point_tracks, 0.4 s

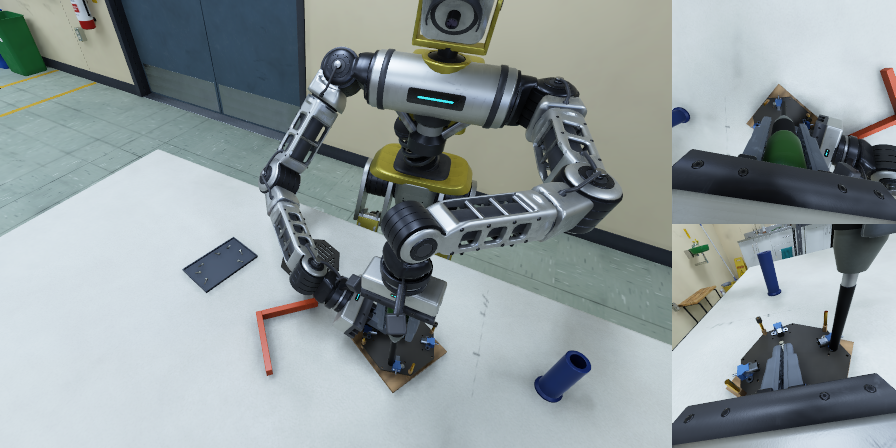R 122 211 693, 85 53 2, -37 61 -70, 3. L 98 166 569, 2 75 66, -88 -30 38, 36. Base. Camera 658, 4 -73 -68
0: (345.5, 297.9, 0.690)
1: (398.2, 325.3, 0.701)
2: (395.4, 334.7, 0.685)
10: (403.1, 277.5, 0.490)
11: (379.4, 318.6, 0.580)
12: (412.1, 332.8, 0.559)
base: (0.000, 0.000, 0.000)

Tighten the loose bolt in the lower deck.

0: (345.6, 298.8, 0.692)
1: (398.0, 325.7, 0.705)
2: (394.9, 336.2, 0.687)
10: (403.0, 280.3, 0.493)
11: (381.9, 321.5, 0.581)
12: (408.7, 333.3, 0.564)
